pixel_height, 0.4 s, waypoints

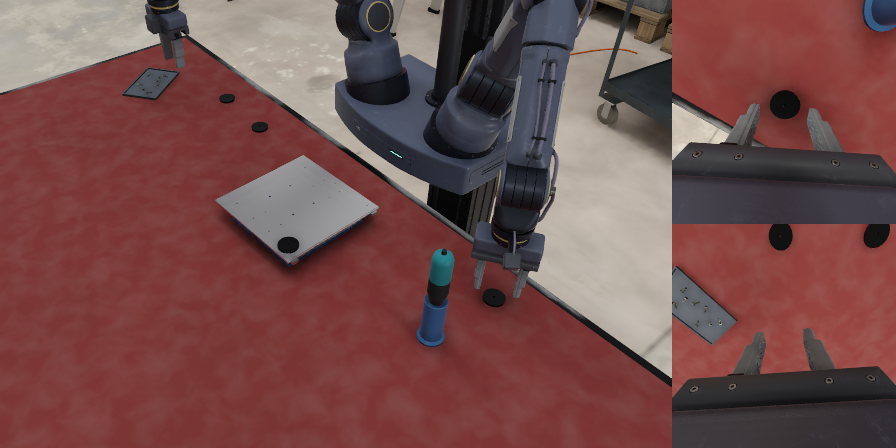R -380 715 1380, 1 100 0, 64 0 -77, 46. L 291 835 768, 0 100 0, -95 0 31, 58. Base. Camera 872, 0 67 74, 100 0 0

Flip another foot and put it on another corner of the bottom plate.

R173057157 L495294013 B500500500
